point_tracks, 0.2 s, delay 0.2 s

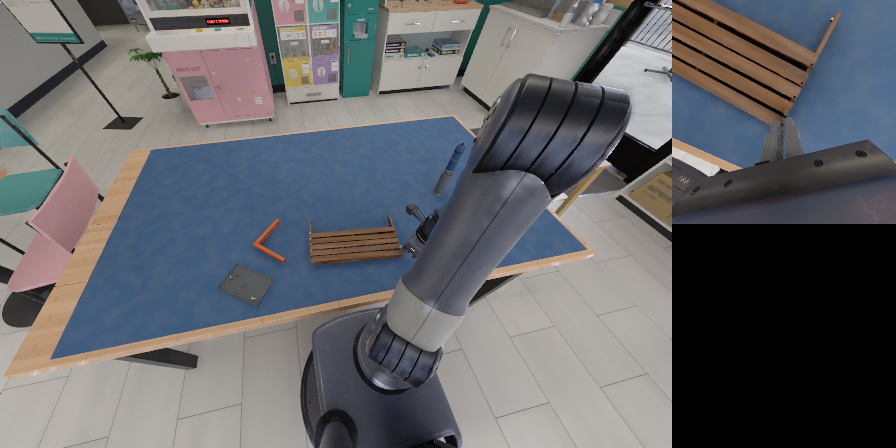R 229 83 742, -22 42 88, 65 -61 45, 6. Base. Camera 687, 0 -60 -80
0: (424.8, 234.6, 0.636)
1: (402.0, 250.8, 0.736)
2: (406.0, 245.6, 0.748)
base: (0.000, 0.000, 0.000)

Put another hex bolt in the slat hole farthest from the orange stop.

0: (426.4, 237.5, 0.637)
1: (401.9, 251.4, 0.738)
2: (405.8, 246.4, 0.749)
